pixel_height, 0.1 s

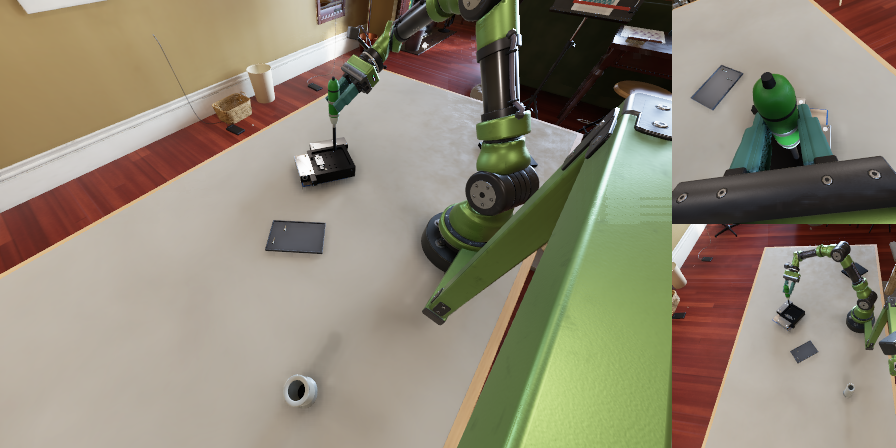R -3 335 667, -70 56 -44, -53 -1 85, 31. Camera 537, 0 81 59, 100 0 0

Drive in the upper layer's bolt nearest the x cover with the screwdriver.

R334103198500500500469
